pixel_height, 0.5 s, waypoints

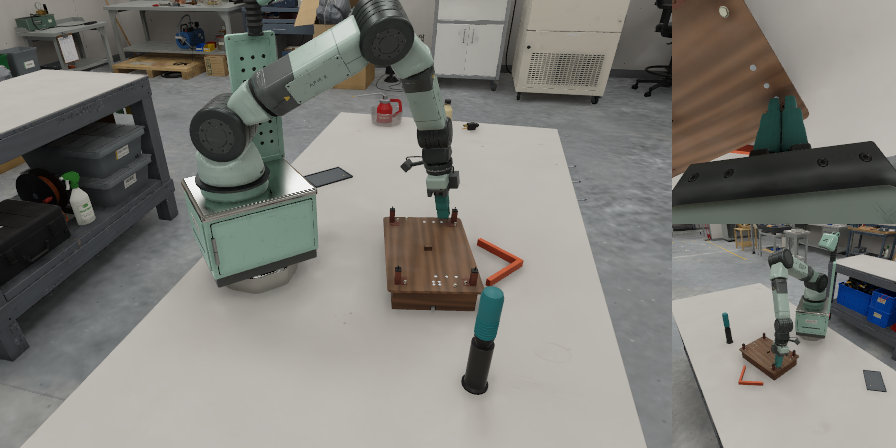R 271 605 1041, 19 98 -1, 37 -6 93, 6. Camera 697, -1 52 85, 100 2 0

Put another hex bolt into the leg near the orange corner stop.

R442212089500500500494
